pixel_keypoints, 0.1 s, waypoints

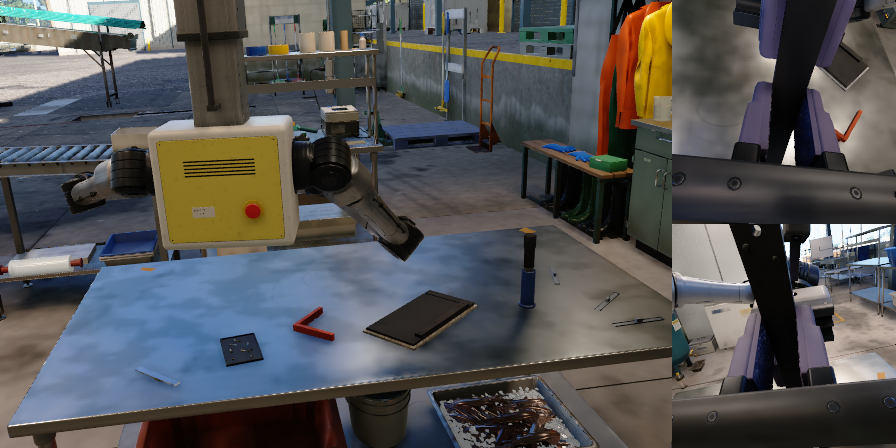R -220 -186 1878, -95 -29 -9, 0 -29 96, 21. L -256 -141 1892, 96 28 7, -1 29 -96, 22. Base. Camera 819, -5 -95 -31

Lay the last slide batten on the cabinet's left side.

R464424500425407505427405495 L376411499413432495416425505 B500500500
